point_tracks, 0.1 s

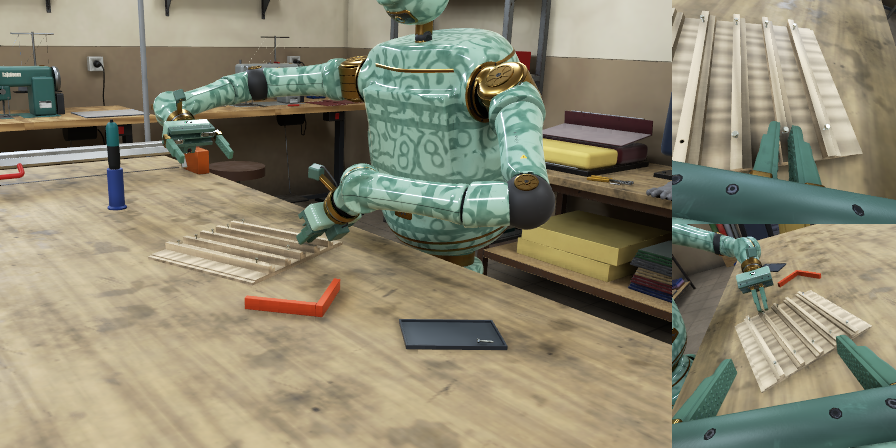R -299 -158 1588, 53 59 -61, -81 14 -57, 110. L -60 26 1413, -52 44 73, 76 -16 63, 11. Base. Camera 439, 2 -96 -26
0: (183.6, 127.2, 1.661)
1: (229.8, 151.6, 1.624)
2: (177.5, 156.3, 1.551)
10: (336.1, 209.3, 1.325)
11: (311.4, 234.7, 1.423)
12: (299.4, 237.2, 1.403)
base: (0.000, 0.000, 0.000)

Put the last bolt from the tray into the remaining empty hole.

10: (336.4, 209.0, 1.324)
11: (313.5, 234.0, 1.425)
12: (297.6, 237.4, 1.399)
